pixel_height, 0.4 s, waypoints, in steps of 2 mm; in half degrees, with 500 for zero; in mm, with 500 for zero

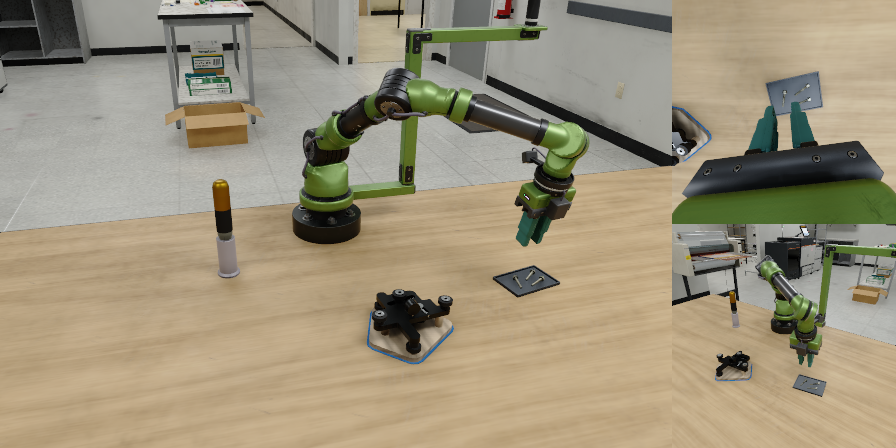R 385 527 1002, -10 97 21, 92 0 40, 22. Camera 1404, 0 45 89, 100 0 0

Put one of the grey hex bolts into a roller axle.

R528236437512449508500
